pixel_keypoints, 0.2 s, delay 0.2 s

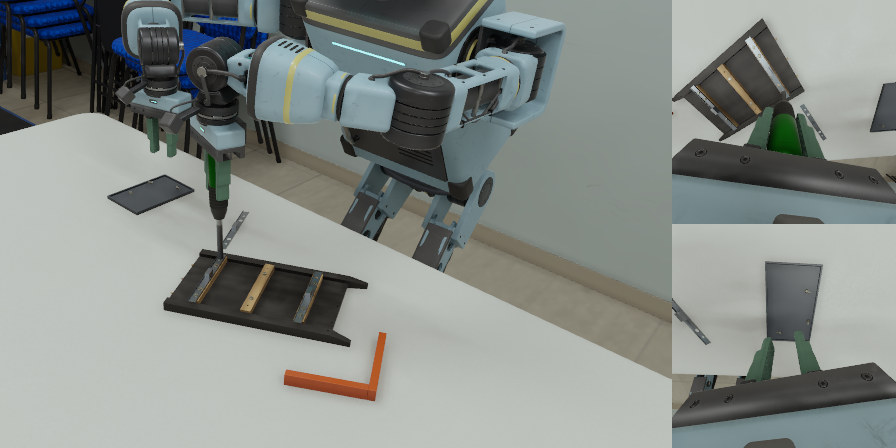R -348 -153 1407, -8 86 50, -92 -26 30, 30. L -196 -60 1153, -8 86 50, -53 -46 72, 31. Base. Camera 1461, 8 -86 -50

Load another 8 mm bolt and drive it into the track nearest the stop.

R325301500337390501318383499 L381349502378446492384454512
